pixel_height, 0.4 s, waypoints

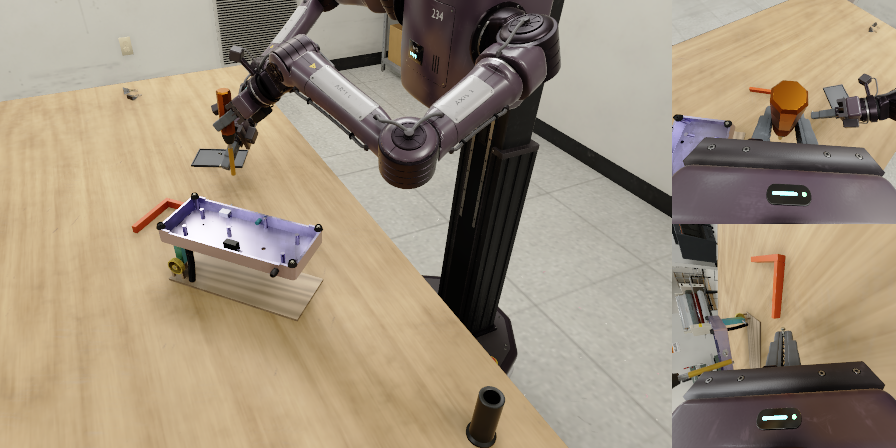R -282 703 1189, -30 60 -74, 6 79 61, 2. L -244 517 1058, -72 64 27, 35 0 94, 29. Base. Camera 782, 0 60 80, 100 0 0

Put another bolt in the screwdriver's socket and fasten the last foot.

R233170089499461574498 L223120267500500500491 B500500500
